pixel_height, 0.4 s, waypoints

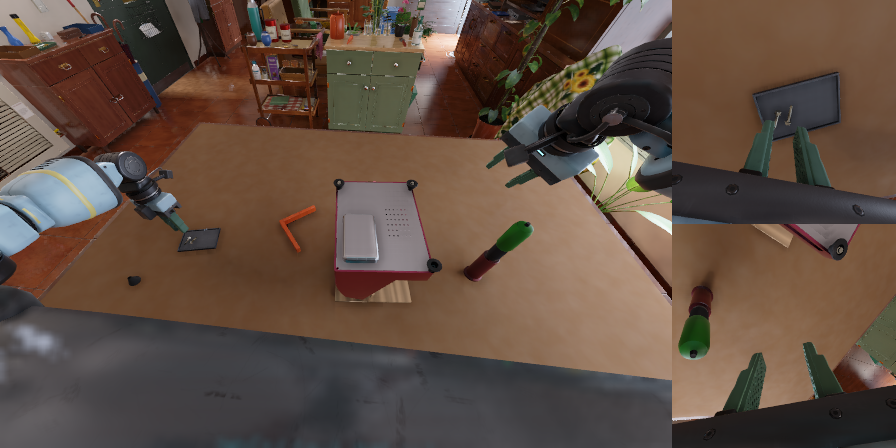R 335 292 354, 5 90 44, -61 -32 73, 42. L -471 541 401, 15 98 -10, 93 -18 -32, 22. Base. Camera 605, 0 79 61, 100 0 0

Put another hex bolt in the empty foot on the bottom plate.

R503171313 L181230044500499501497 B500500500
